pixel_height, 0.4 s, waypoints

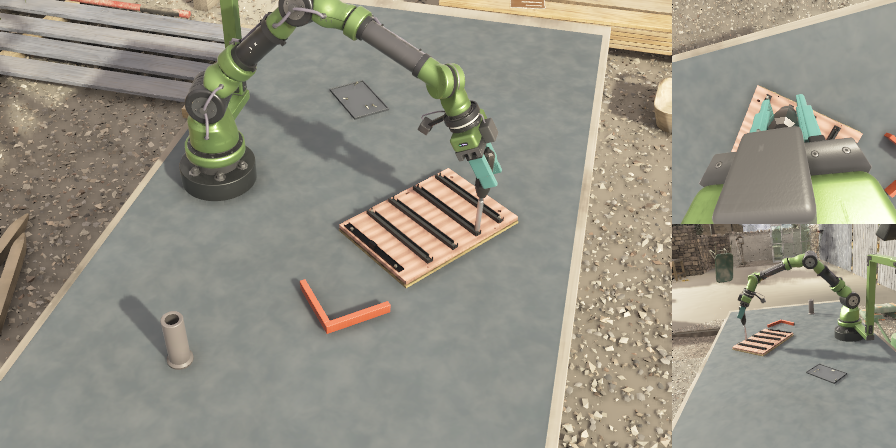R 283 1030 1306, 45 88 -15, -32 1 -95, 34. Camera 1203, -1 66 75, 100 2 0

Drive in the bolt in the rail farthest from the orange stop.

R490171180500500500466
